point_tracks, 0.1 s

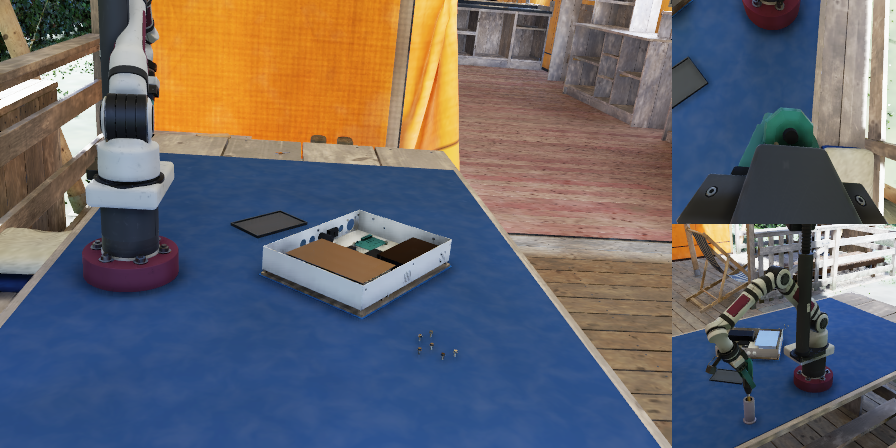R -450 -196 1533, -3 100 -9, -100 -4 -8, 34. Camera 557, 8 -93 -35
0: (139.0, 84.5, 1.543)
1: (148.1, 137.0, 1.535)
2: (123.7, 135.8, 1.530)

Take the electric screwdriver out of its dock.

0: (138.3, 71.1, 1.534)
1: (139.8, 123.5, 1.523)
2: (130.6, 123.0, 1.522)
